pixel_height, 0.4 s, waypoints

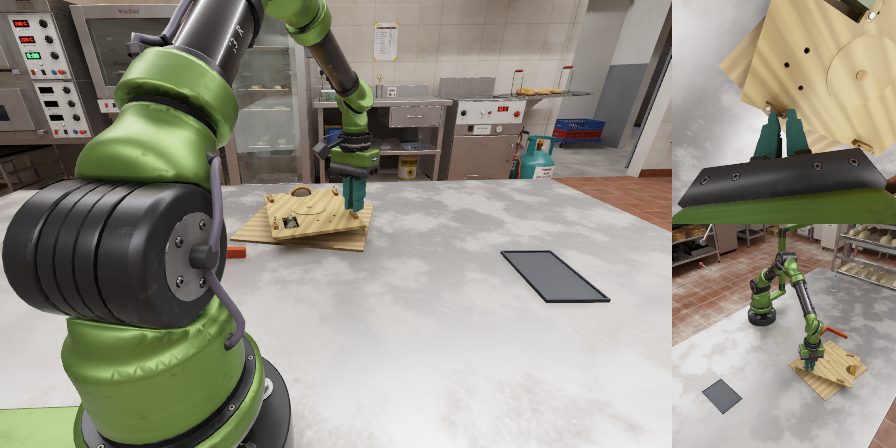R 37 255 646, 0 100 0, -78 0 62, 13. Camera 314, -1 43 90, 100 1 0

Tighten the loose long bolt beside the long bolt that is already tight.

R352203059499429499503
